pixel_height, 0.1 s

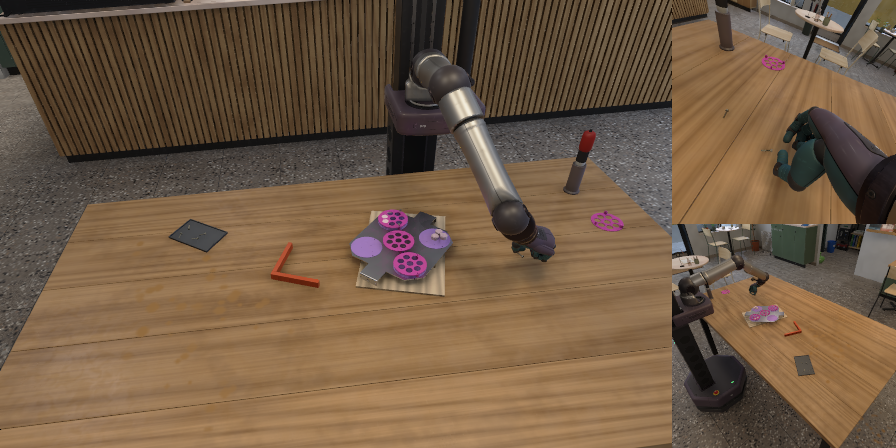R 463 841 909, -4 94 34, 100 1 9, 4, tips 17 33 106, 18 61 108, 7 43 74, -10 40 66, -21 39 59. Base. Camera 877, -3 62 78, 100 4 0

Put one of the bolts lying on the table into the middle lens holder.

R525250035500499500500t500500500i500500500m500500500r500500499l500500500 B500500500
